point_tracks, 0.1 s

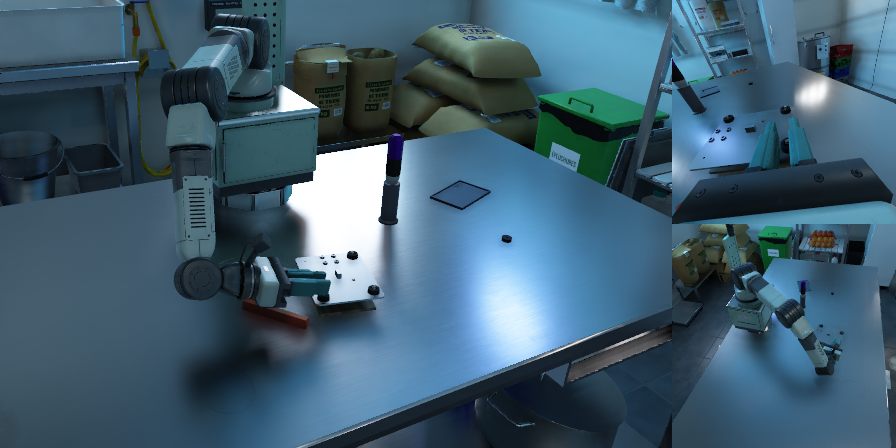R -28 107 1260, 93 6 37, 31 45 -84, 18. Camera 749, 6 -88 -46
0: (255.6, 280.1, 1.215)
1: (316.5, 276.7, 1.275)
2: (322.6, 287.7, 1.244)

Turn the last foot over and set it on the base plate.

0: (257.3, 271.2, 1.207)
1: (318.6, 268.2, 1.268)
2: (324.8, 279.1, 1.236)
